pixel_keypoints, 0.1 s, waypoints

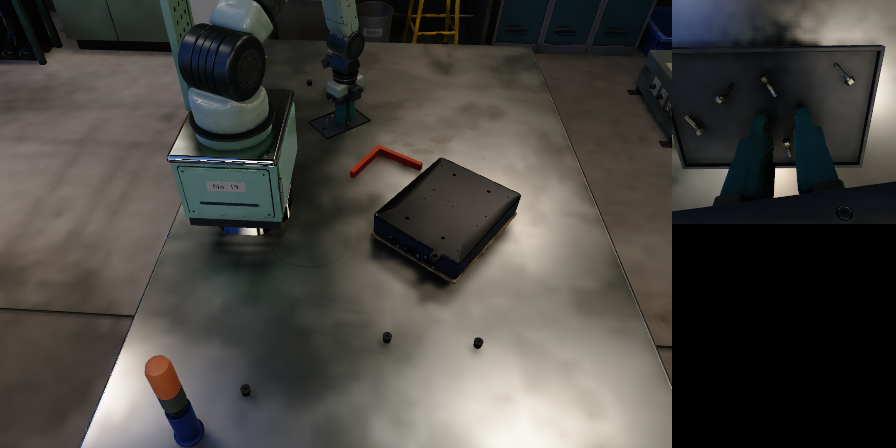R 24 -295 1447, 0 70 71, 71 -50 49, 20. Camera 831, -1 -71 -71

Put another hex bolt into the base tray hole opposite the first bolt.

R508284499504345501512338498
